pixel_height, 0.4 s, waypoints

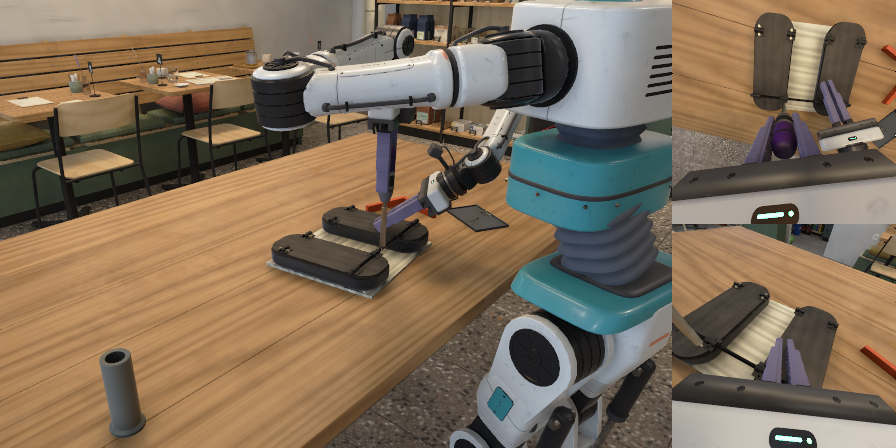R 103 505 1157, -79 59 16, 19 0 98, 7. L 96 360 1024, -1 100 0, 31 0 95, 32. Base. Camera 565, 0 40 92, 100 0 0

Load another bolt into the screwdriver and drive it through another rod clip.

R380224055500501498501 L382184200500500500468 B500500500
